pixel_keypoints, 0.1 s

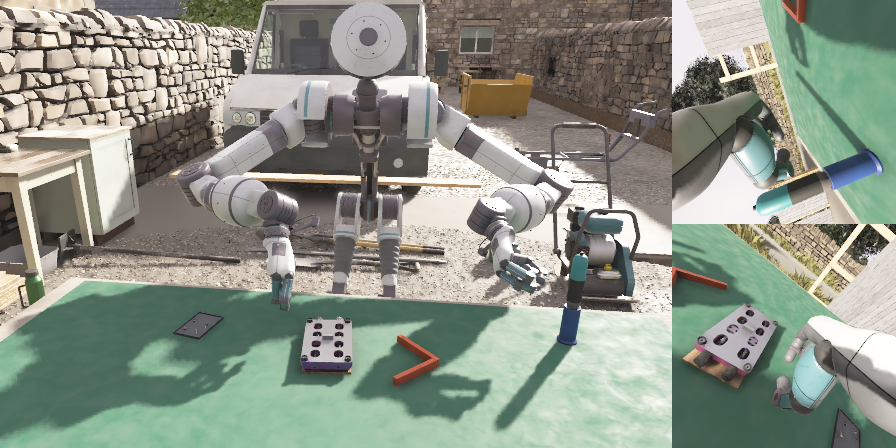R -127 205 1282, 1 96 27, 1 27 -96, 15, tips 24 33 133, 25 84 136, 9 54 92. L 494 146 1218, 74 53 -42, 61 -28 74, 7, tips 24 -39 134, 26 -78 136, 9 -54 93. Base. Camera 689, 0 -95 -33

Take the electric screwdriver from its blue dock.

R435549499438611499434620500t500500500i500500500m500500500 L661548500t500501500i500500500m500500500 B500500500
